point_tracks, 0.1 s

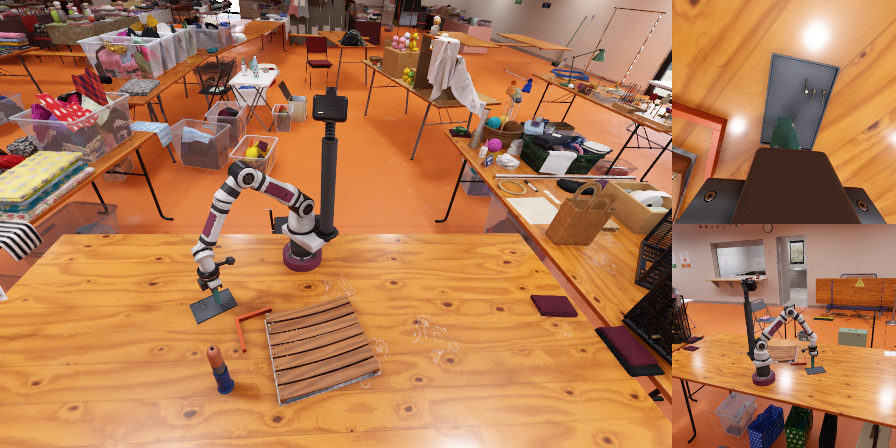R -432 282 1136, -4 78 62, -66 -49 57, 0. Camera 979, 5 -78 -62
0: (210.2, 278.0, 1.061)
1: (218.2, 301.7, 1.130)
2: (215.8, 298.2, 1.141)

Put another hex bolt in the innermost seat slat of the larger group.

0: (211.0, 280.4, 1.069)
1: (218.9, 303.9, 1.138)
2: (216.4, 300.4, 1.149)
